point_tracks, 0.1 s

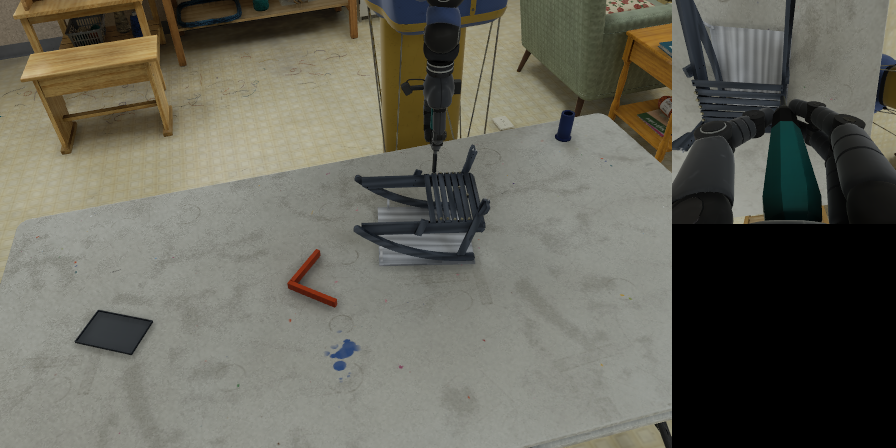R 243 -210 1416, 6 73 68, 3 -68 73, 17, tips 0 -23 176, 15 15 177, -15 19 177. Base. Camera 1038, -7 -75 -66
0: (437.3, 93.2, 1.335)
1: (435.3, 141.1, 1.403)
2: (433.9, 132.3, 1.430)
3: (0.000, -0.023, 0.176)
4: (0.015, 0.015, 0.177)
5: (-0.015, 0.019, 0.177)
base: (0.000, 0.000, 0.000)

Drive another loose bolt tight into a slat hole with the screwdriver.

0: (437.3, 93.9, 1.335)
1: (435.0, 139.9, 1.409)
2: (434.1, 134.6, 1.425)
3: (0.000, -0.002, 0.167)
4: (0.015, -0.001, 0.171)
5: (-0.015, 0.002, 0.171)
